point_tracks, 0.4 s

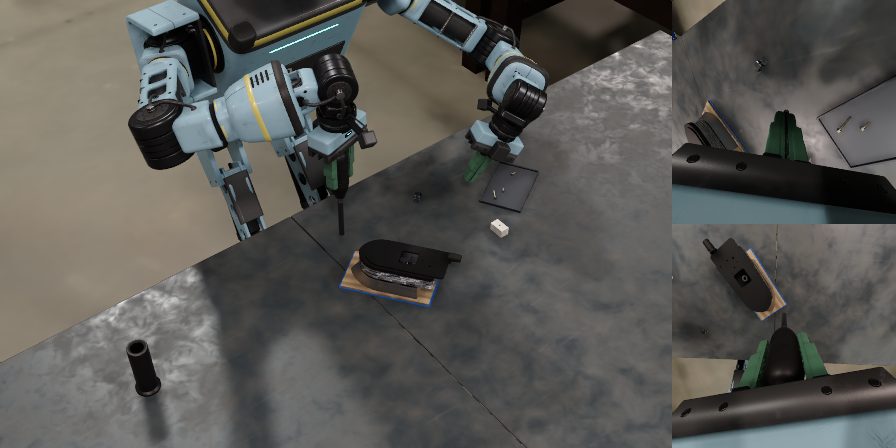R 7 -88 1695, 4 73 68, -62 55 -55, 35. L 293 -106 2022, -46 72 51, 86 24 44, 2. Base. Camera 2164, -4 -72 -69
0: (336.0, 122.1, 1.613)
1: (347.9, 167.0, 1.710)
2: (329.3, 182.8, 1.679)
10: (499.7, 132.0, 1.961)
11: (473.2, 175.8, 2.027)
12: (465.3, 173.2, 2.018)
base: (0.000, 0.000, 0.000)

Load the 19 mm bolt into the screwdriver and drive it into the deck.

0: (369.6, 97.5, 1.645)
1: (373.9, 147.6, 1.733)
2: (367.7, 153.3, 1.721)
10: (494.3, 142.9, 1.939)
11: (454.9, 181.2, 1.992)
12: (450.3, 179.4, 1.975)
